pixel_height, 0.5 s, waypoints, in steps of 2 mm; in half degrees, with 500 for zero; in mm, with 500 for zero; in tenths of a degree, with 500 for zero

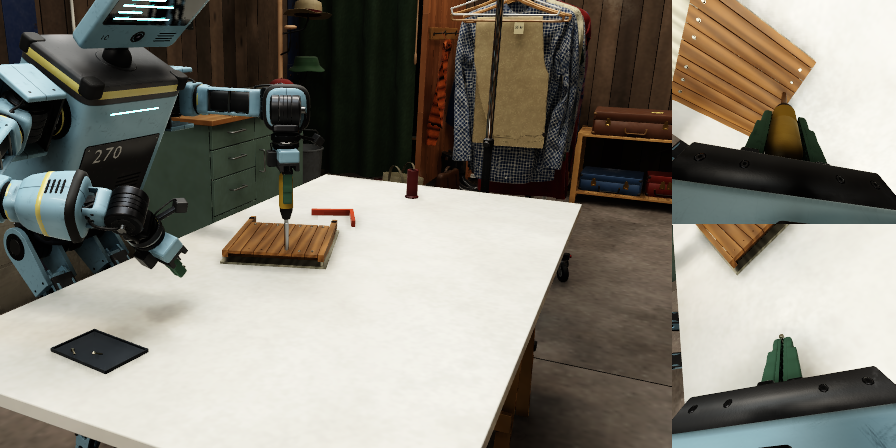R -319 486 1271, 27 77 58, 82 14 -56, 2. L -115 393 1534, 0 100 0, 23 0 -97, 34. Base. Camera 1328, 0 29 96, 100 -2 0

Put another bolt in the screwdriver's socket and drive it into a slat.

R210245431534492474499 L285197465500499500491 B500500500
